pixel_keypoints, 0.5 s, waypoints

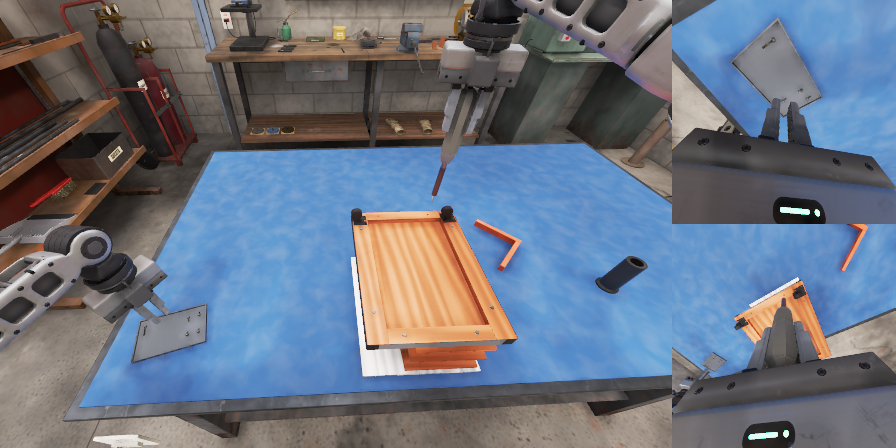R 220 -178 479, 0 70 71, 98 15 -15, 29. L -368 186 552, 14 73 67, 50 -63 59, 12. Base. Head 0 45. Camera 1364, 0 -71 -71

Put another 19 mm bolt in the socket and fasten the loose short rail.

R647233498614349493627351502 L271588496308634490290641504 B500500500 E500500
